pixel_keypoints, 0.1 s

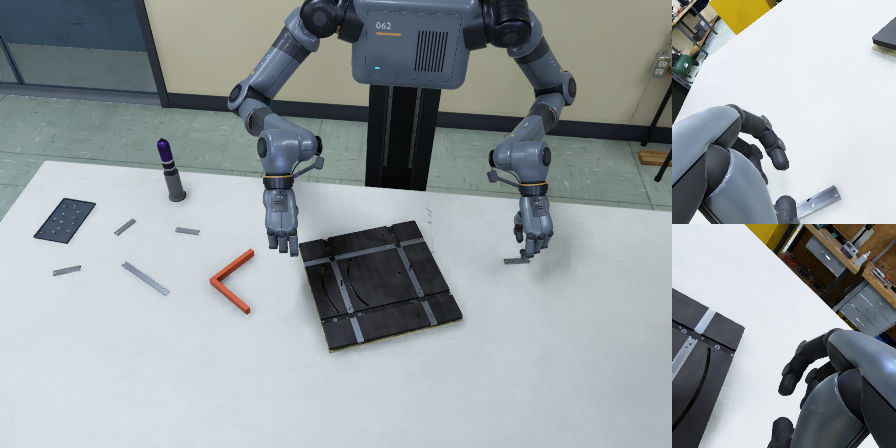R -102 48 1252, 0 69 72, 3 72 -69, 9, tips 17 28 107, 26 65 109, 6 44 75, -13 40 67. L 448 57 1364, -1 69 73, -18 -72 68, 12, tips 17 -26 107, 26 -66 109, 6 -44 75, -13 -40 67. Base. Camera 1087, 0 -69 -73

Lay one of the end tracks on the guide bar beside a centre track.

R450473500453522502453540498t500500499i500500500m500500500r500500500 L700488511683531512691548508t500500500i500500500m500500500r500500501
